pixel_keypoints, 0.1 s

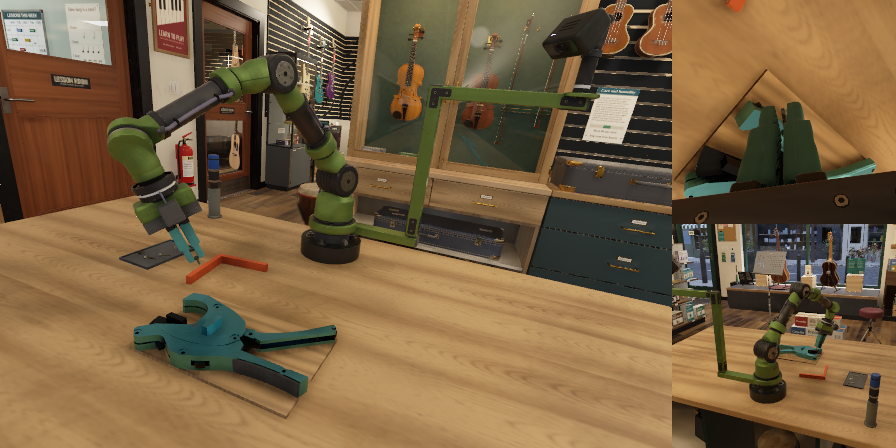R -269 53 646, 27 85 46, 79 -46 40, 8. Camera 388, 9 -94 -31

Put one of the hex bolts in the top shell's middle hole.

R336465466361561442371552443
